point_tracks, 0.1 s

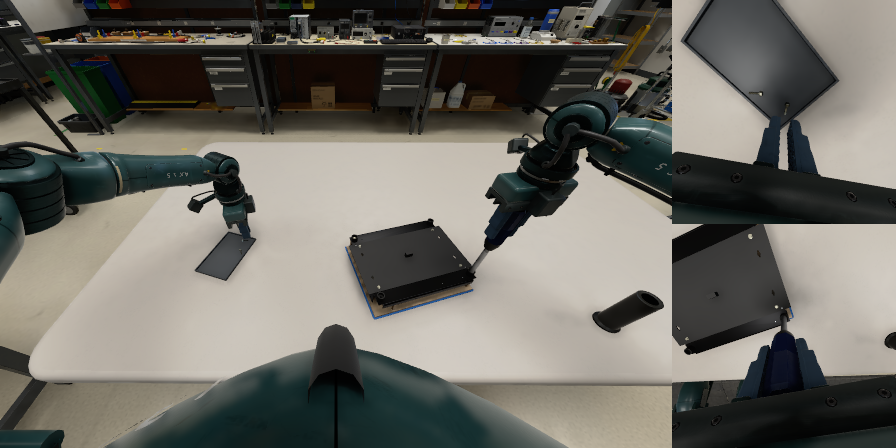R 319 12 461, 0 71 71, 99 -11 12, 29. L -257 22 678, 0 71 71, -27 -68 68, 10. Base. Head 0 45. Camera 1296, 0 -71 -71
0: (537.4, 176.9, 0.376)
1: (488.4, 230.7, 0.458)
2: (511.1, 227.8, 0.464)
10: (232.0, 198.0, 0.593)
11: (244.9, 227.2, 0.689)
12: (245.1, 234.7, 0.668)
base: (0.000, 0.000, 0.000)
head: (0.000, 0.786)

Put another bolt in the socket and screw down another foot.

0: (535.7, 179.5, 0.379)
1: (494.6, 231.9, 0.462)
2: (504.0, 230.7, 0.465)
10: (232.2, 197.9, 0.594)
11: (245.0, 227.1, 0.689)
12: (245.1, 234.6, 0.668)
head: (0.002, 0.786)
